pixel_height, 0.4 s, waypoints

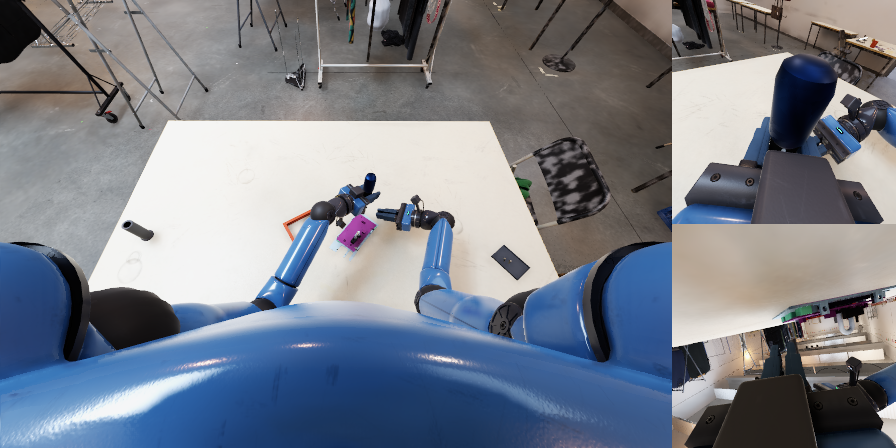R 172 761 429, -88 33 34, -37 -6 -93, 10. L 125 645 452, 73 34 60, 64 0 -77, 35. Base. Head 0 63. Camera 822, 0 89 45, 100 0 0

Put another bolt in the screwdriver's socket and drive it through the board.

R370220050488509462501 L369193163500498500465 B500500500 E501500
